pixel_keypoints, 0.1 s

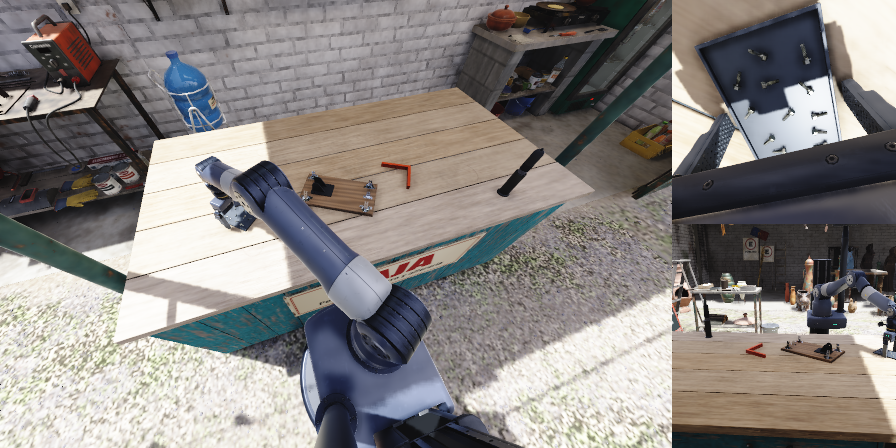R -383 -37 871, -1 57 82, -41 75 -52, 108. Base. Camera 1469, 0 -57 -82

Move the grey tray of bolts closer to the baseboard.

R389453500410469496391501503 B500500500
